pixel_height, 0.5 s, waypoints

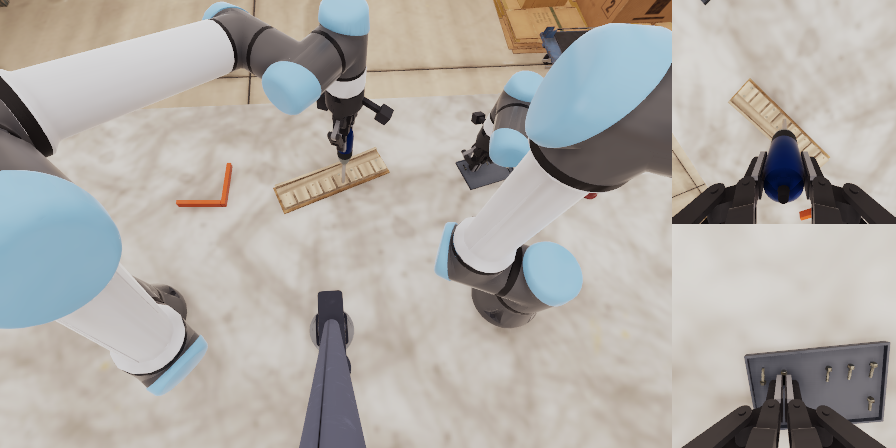R 393 813 550, 0 100 0, 98 0 22, 2. L 19 619 493, 2 100 0, -36 0 -93, 36. Camera 841, 0 91 41, 100 0 0

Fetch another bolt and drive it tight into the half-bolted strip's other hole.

R476162037500500500498 L344136219500500498490
